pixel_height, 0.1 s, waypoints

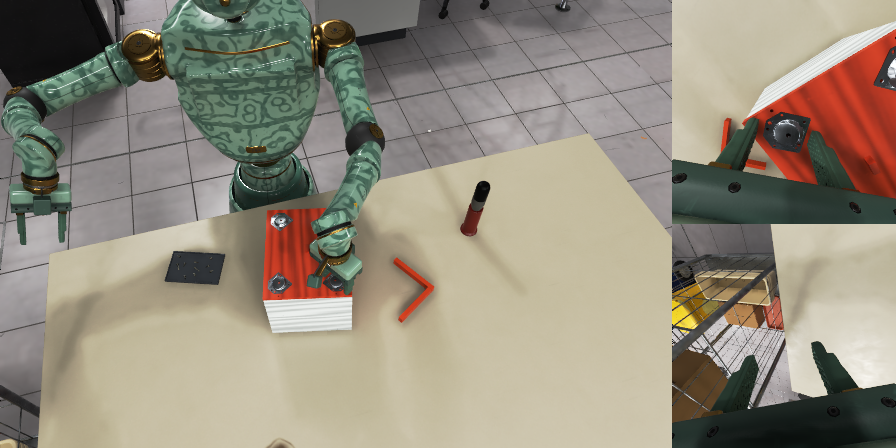R -662 924 627, -23 85 -47, 84 42 35, 62. L -14 1015 564, 1 100 2, -74 0 68, 58. Base. Camera 1219, -1 82 58, 100 2 0

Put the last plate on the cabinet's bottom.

R042236295 L336277214500501500499 B500500500
